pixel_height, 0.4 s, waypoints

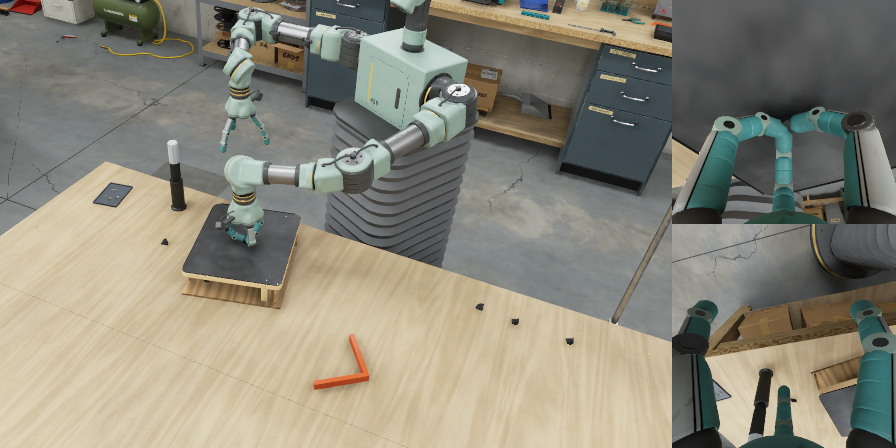R -226 992 1688, 0 100 0, 44 0 -90, 142, tips 0 -82 147, 72 41 146, -71 41 147. L -158 1079 1285, 5 100 5, -99 4 14, 0, tips 0 15 132, 2 -3 132, -4 -3 131. Base. Camera 1162, 5 61 79, 100 -8 0

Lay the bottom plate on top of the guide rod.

R240137170500500501500i500500500m500500500 L247241081499499500507t500505500i504498500m496498500 B500500500
